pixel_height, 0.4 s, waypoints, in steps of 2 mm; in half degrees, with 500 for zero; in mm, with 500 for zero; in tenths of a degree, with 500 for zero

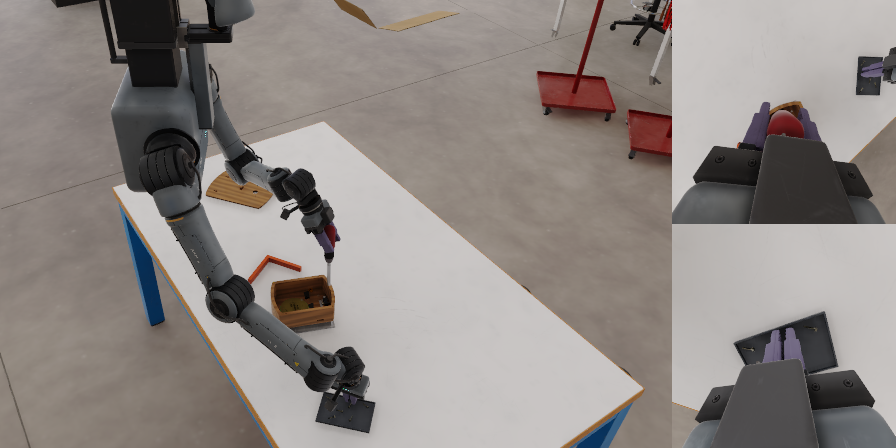R 81 1485 1041, 9 97 22, 92 0 -38, 8. L 20 1227 1382, 44 88 -15, -37 2 -93, 39. Base. Camera 2277, 2 64 77, 100 -3 0

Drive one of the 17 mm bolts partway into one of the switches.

R351399389500500500501 L331242525500500500461
